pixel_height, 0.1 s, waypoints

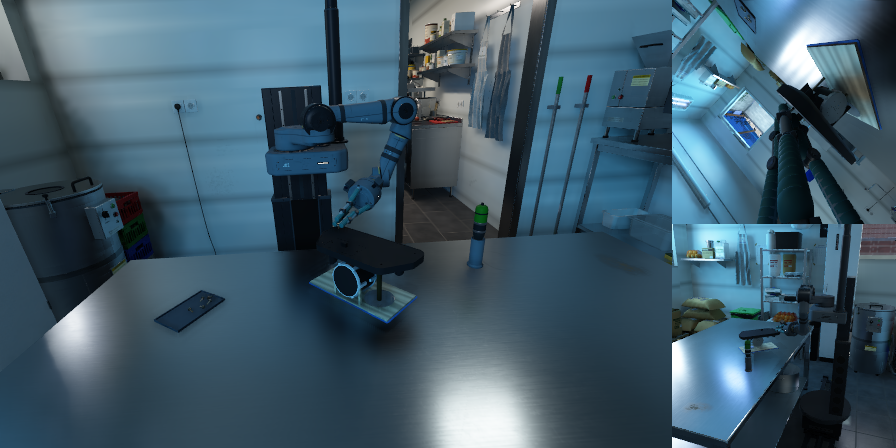R -8 358 911, -53 24 -81, 13 97 20, 12. Base. Camera 512, -2 37 93, 100 5 0

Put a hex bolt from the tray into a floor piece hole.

R338222149500501500495 B500499500
